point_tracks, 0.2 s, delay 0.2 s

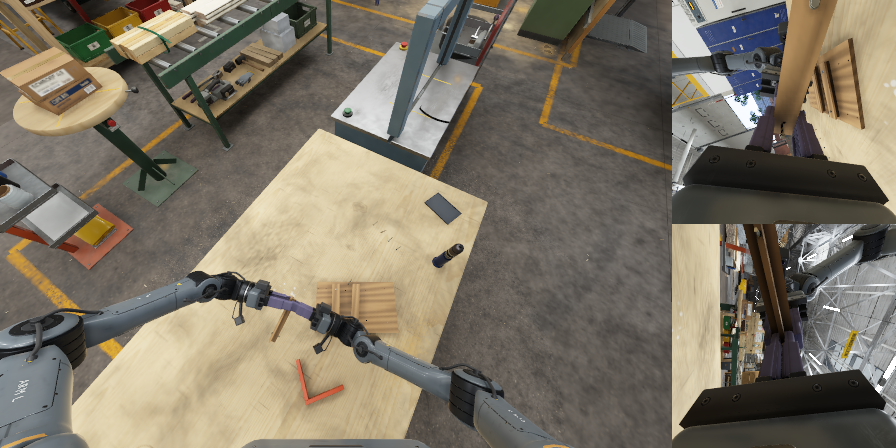R -137 263 724, -89 -45 -7, 7 3 -100, 5. L -152 256 723, 96 28 8, -7 -3 100, 28. Base. Head 0 64. Camera 931, 0 -44 -90
0: (325.8, 320.1, 0.733)
1: (293.2, 302.9, 0.737)
2: (292.2, 306.0, 0.712)
10: (251.4, 292.6, 0.713)
11: (288.9, 299.5, 0.747)
12: (287.0, 305.2, 0.699)
base: (0.000, 0.000, 0.000)
head: (0.002, 1.118)

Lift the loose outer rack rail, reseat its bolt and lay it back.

0: (323.5, 319.0, 0.731)
1: (290.8, 301.8, 0.735)
2: (289.8, 304.9, 0.709)
10: (253.8, 293.8, 0.713)
11: (290.7, 302.6, 0.732)
12: (289.9, 305.0, 0.712)
head: (0.004, 1.118)
